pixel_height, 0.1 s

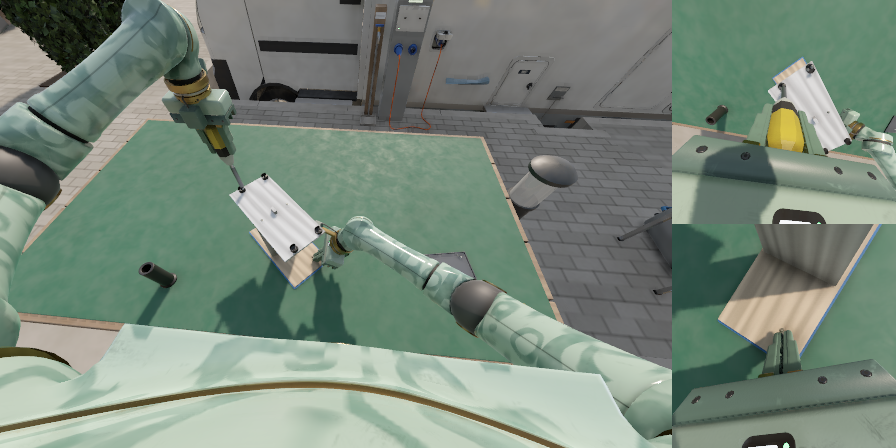R -60 657 302, -57 82 5, 9 0 100, 2. L -263 336 431, 0 100 1, 100 0 -8, 33. Base. Head 5 57. Camera 678, 0 84 55, 100 0 0

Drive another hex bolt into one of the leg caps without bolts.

R317256024500500500498 L224143359500500498467 B500500500
